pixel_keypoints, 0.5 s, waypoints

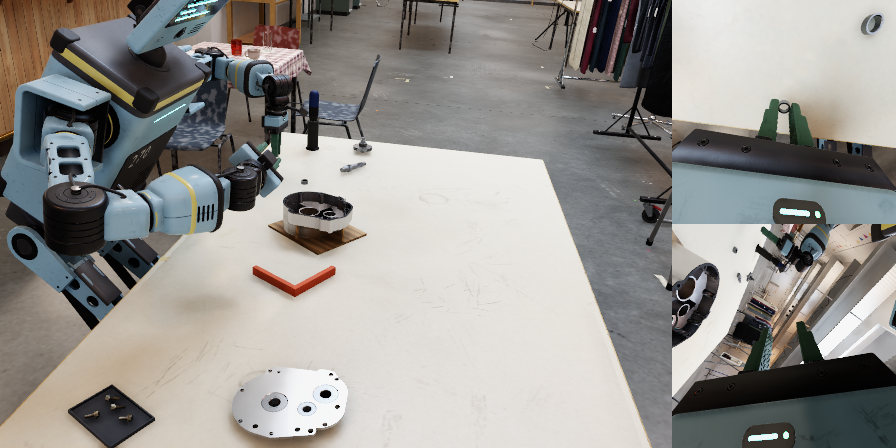R -151 -157 1333, 18 -42 89, -66 -72 -21, 35. L -192 -232 1884, -6 92 38, -19 36 -91, 16. Base. Camera 1446, 5 -90 -44

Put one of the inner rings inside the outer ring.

R417423500 L448328437441385404442388398 B500500500
